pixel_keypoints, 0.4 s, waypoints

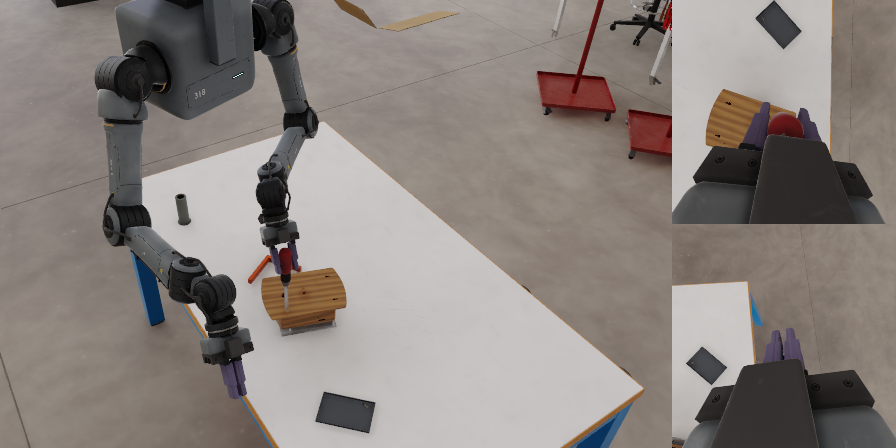R -205 346 1332, 21 98 5, -80 20 -57, 8. L -136 118 1766, 19 96 22, -92 25 -31, 39. Base. Camera 2277, 3 -77 -64

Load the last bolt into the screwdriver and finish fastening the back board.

R388663499408742501394751499 L441495496447560499453556493 B500500500
